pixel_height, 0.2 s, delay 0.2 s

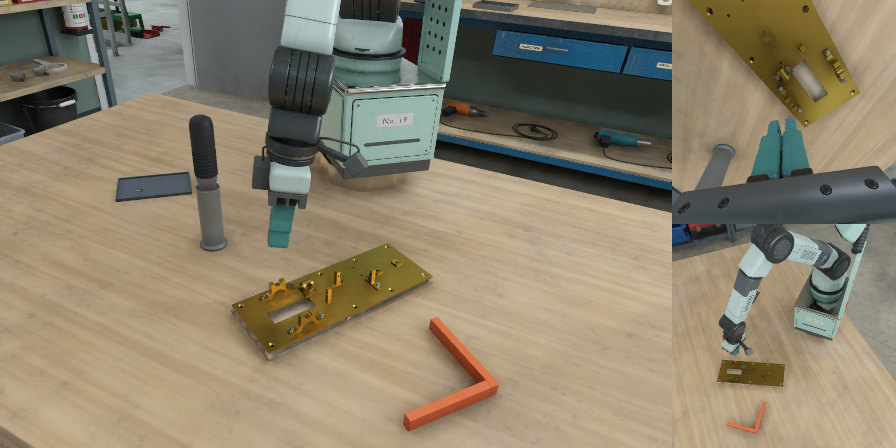R -66 394 591, -14 99 -4, 13 -2 -99, 6. Camera 506, 2 53 85, 100 -4 0

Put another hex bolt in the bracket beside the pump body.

R337240094494457519494
